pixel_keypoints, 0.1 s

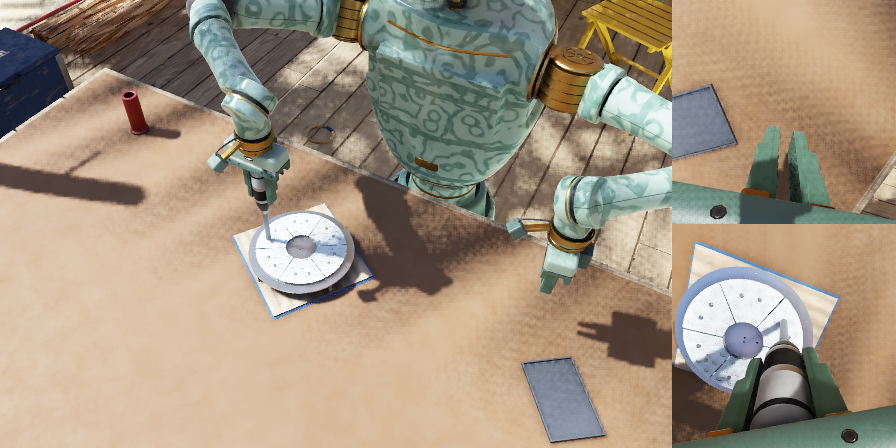R -141 -59 1125, 1 67 74, -87 -37 34, 33. L 377 105 1049, 1 67 75, 37 -69 62, 10. Base. Camera 976, 0 -66 -75

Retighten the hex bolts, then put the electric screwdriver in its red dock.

R419384503435461505417449502 L728521500
